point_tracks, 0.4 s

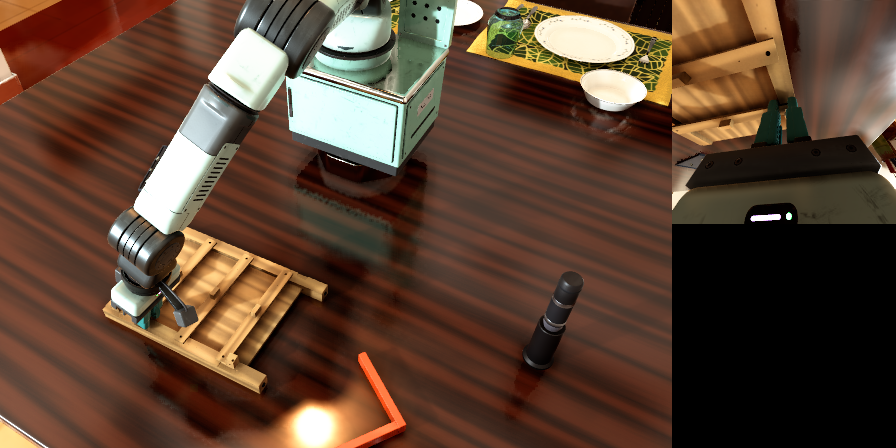R -305 146 943, -26 56 79, -51 61 -61, 13. Camera 813, 0 -70 -71
0: (145.6, 277.0, 0.848)
1: (152.4, 306.4, 0.953)
2: (138.0, 320.9, 0.933)

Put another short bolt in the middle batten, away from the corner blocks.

0: (141.7, 254.1, 0.842)
1: (150.7, 287.2, 0.946)
2: (136.0, 301.4, 0.926)
